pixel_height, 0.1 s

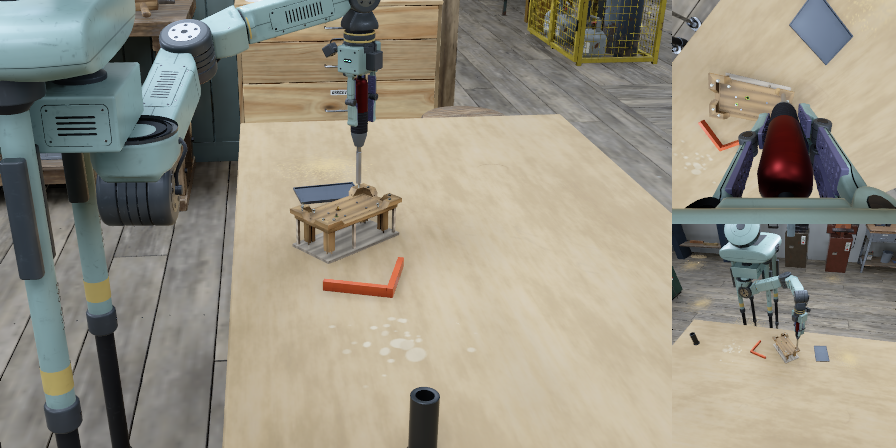R 46 512 1703, 0 100 0, 57 0 82, 35. Base. Camera 760, 0 41 91, 100 0 0

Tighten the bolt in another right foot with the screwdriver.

R358113248500500500465 B500500500
